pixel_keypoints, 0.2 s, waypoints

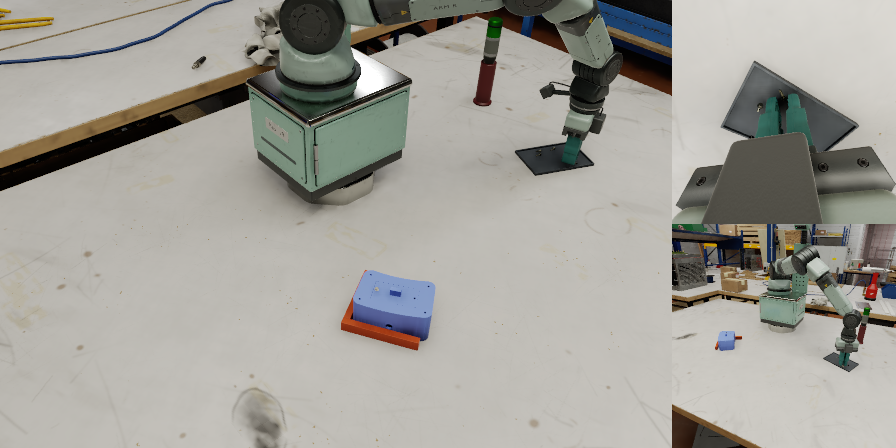R 527 -153 1409, 0 76 65, -52 55 -65, 11. Camera 816, 0 -76 -65

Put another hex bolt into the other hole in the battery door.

R745330501
